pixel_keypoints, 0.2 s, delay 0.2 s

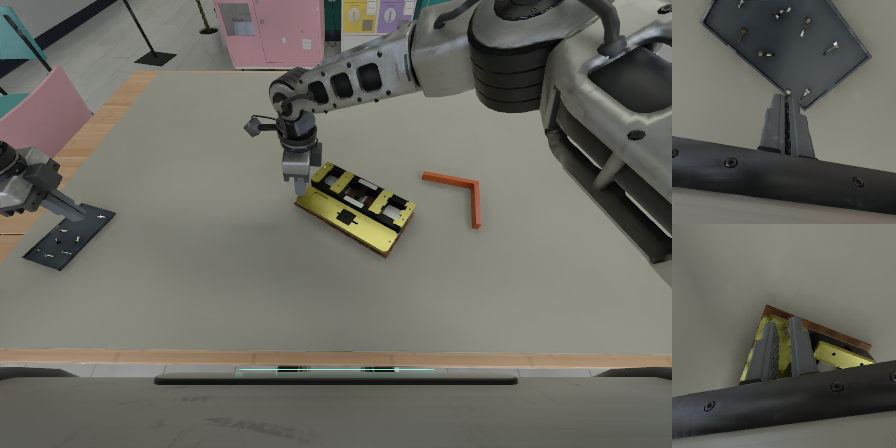R -80 -84 547, -8 55 83, 0 -84 55, 12. L -529 -22 491, 4 54 84, -23 -82 53, 2. Base. Head 0 57. Camera 458, 0 -55 -84

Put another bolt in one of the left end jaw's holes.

R456357439458438449459421451 L190408491270466489258482489 B500500500
